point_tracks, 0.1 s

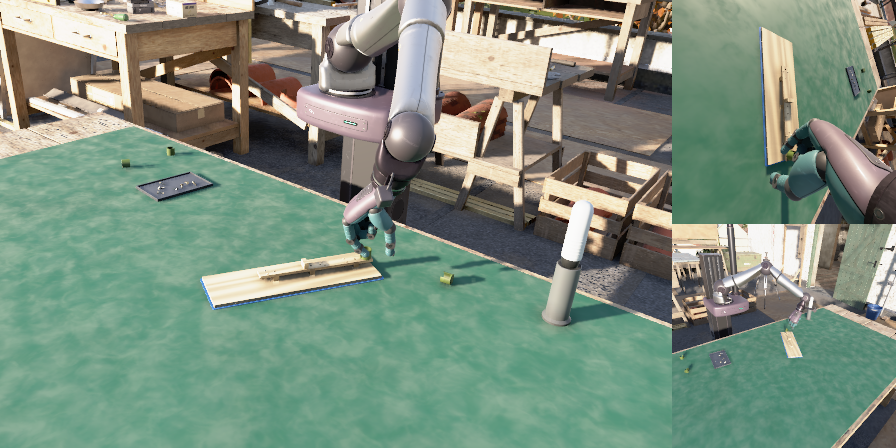R 72 46 1121, 32 79 53, -90 7 43, 18, tips 15 24 124, 15 70 125, 7 44 73, -10 40 66, -21 39 59. Base. Camera 604, 5 -89 -44
0: (355.3, 194.3, 1.057)
1: (385.8, 248.6, 1.113)
2: (365.6, 249.9, 1.129)
3: (0.015, 0.024, 0.124)
4: (0.015, 0.070, 0.125)
5: (0.007, 0.044, 0.073)
6: (-0.010, 0.040, 0.066)
7: (-0.021, 0.039, 0.059)
base: (0.000, 0.000, 0.000)

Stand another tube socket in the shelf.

0: (358.9, 192.6, 1.072)
1: (395.5, 247.7, 1.111)
2: (376.8, 248.9, 1.135)
3: (0.015, 0.023, 0.124)
4: (0.015, 0.072, 0.125)
7: (-0.021, 0.039, 0.060)
